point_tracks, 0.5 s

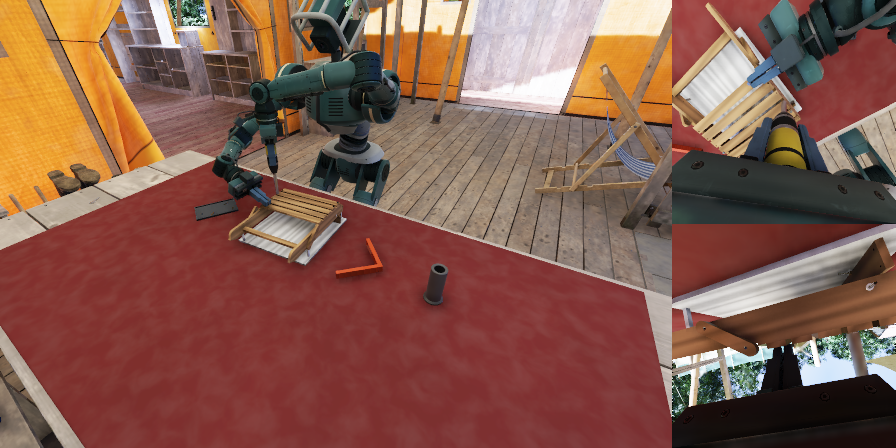R -231 -75 997, 77 60 -23, 57 -48 67, 2. L -209 -213 991, 2 82 57, -18 -56 81, 34. Base. Camera 598, -2 -82 -57
0: (239.8, 180.0, 1.024)
1: (262.8, 201.8, 0.989)
2: (267.6, 199.0, 1.004)
10: (266.3, 121.3, 0.923)
11: (271.6, 155.2, 1.013)
12: (271.8, 161.5, 0.969)
base: (0.000, 0.000, 0.000)

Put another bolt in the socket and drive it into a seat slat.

0: (240.2, 181.7, 1.027)
1: (262.9, 203.8, 0.993)
2: (268.1, 200.7, 1.009)
10: (266.6, 122.8, 0.925)
11: (271.9, 158.3, 1.002)
12: (271.9, 160.7, 0.986)
